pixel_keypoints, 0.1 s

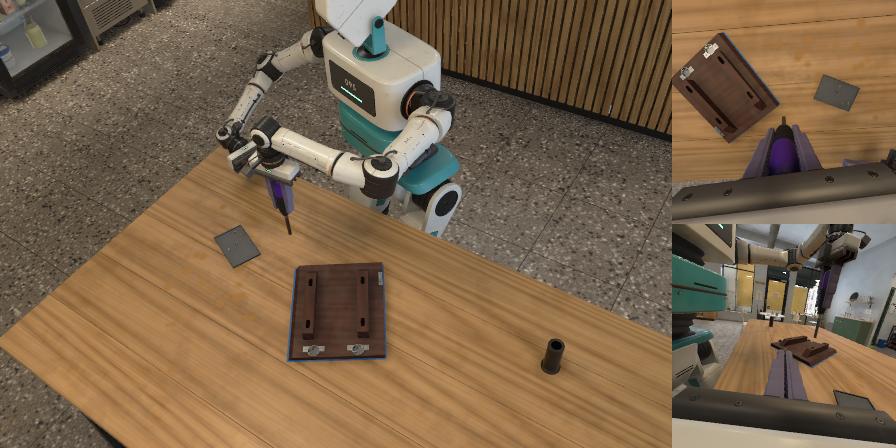R -188 -143 1982, 67 55 -50, -74 54 -39, 2. L -143 -50 1740, 10 67 74, -85 -32 41, 31. Base. Camera 1479, -10 -67 -74

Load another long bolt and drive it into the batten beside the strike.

R416401500441428499437431501 L435401515436446513450452515 B500500500
